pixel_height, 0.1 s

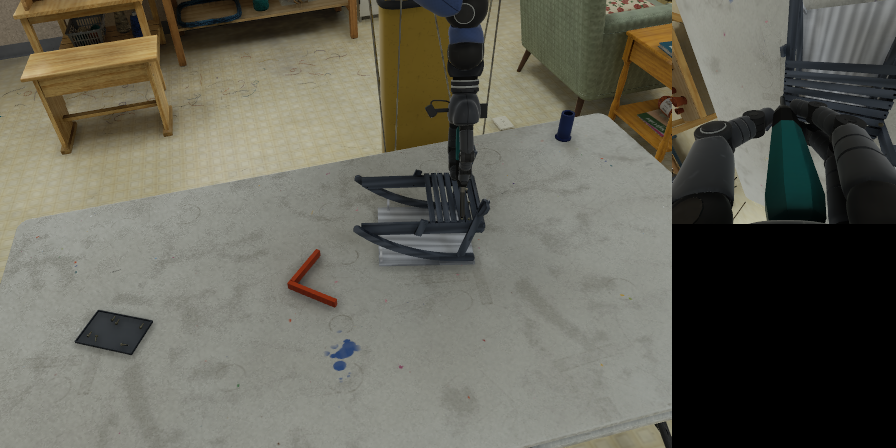R 231 807 1063, -3 91 -42, 3 42 91, 18, tips 0 -23 176, 15 17 178, -15 18 178. Base. Camera 1038, -5 66 75, 100 7 0

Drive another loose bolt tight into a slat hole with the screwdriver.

R462168237502500500485t500522490i500486495m500482493
